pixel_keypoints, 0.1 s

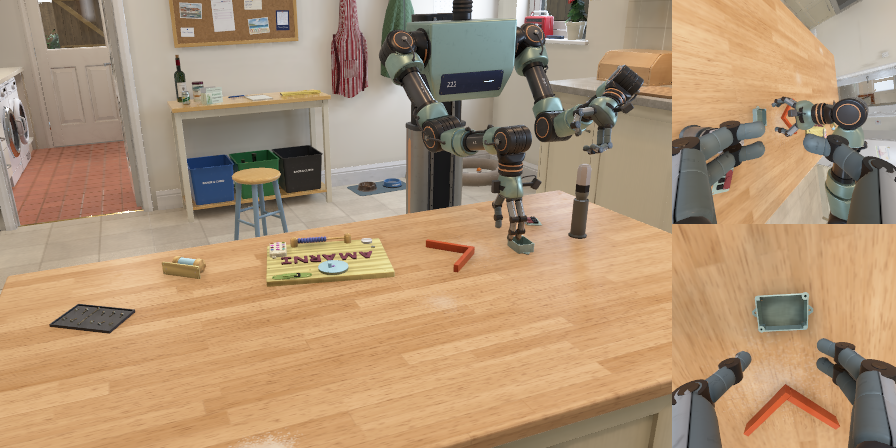R 444 12 1554, 3 94 34, 20 33 -92, 72, tips 0 -45 145, 12 44 147, -12 44 146. L 641 -212 1550, -61 74 -29, -68 -67 -29, 37, tips 0 28 130, 12 -26 131, -12 -26 131. Base. Camera 617, -4 -94 -34

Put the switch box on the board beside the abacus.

R679445506667501507685520503t500500500m500500500 L766330500737364499751391501t500500500i500500500m500500500 B500500500
